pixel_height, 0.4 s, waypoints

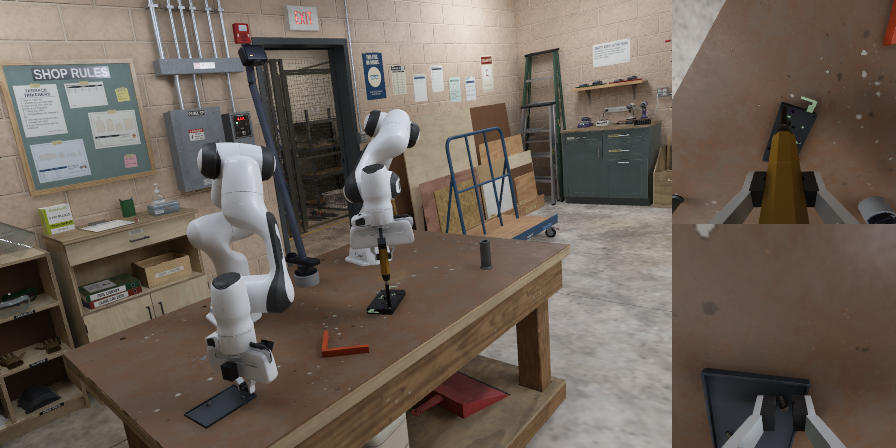R -306 614 1089, 0 100 0, 83 0 -55, 13. L 94 441 1481, 0 100 1, -100 0 7, 28. Camera 643, -3 21 98, 99 13 0

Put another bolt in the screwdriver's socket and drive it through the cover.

R245385028500500500500 L383256195499501501472
